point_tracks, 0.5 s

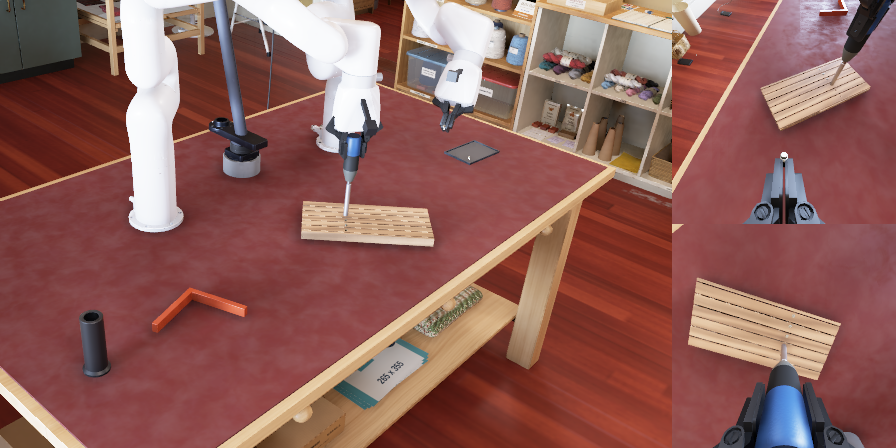R 39 -177 1708, -7 88 47, -95 8 -31, 35. L 279 -256 1857, -33 94 -13, -91 -27 33, 2. Camera 915, 8 -86 -51
0: (356.4, 95.6, 1.652)
1: (363.1, 145.2, 1.717)
2: (340.5, 146.5, 1.700)
10: (461.3, 76.5, 1.873)
11: (442.5, 119.3, 1.861)
12: (450.9, 121.3, 1.854)

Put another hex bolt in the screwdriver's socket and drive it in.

0: (355.5, 97.9, 1.655)
1: (355.4, 147.8, 1.714)
2: (346.9, 148.3, 1.708)
10: (466.5, 80.6, 1.860)
11: (436.2, 116.1, 1.845)
12: (442.8, 118.8, 1.833)
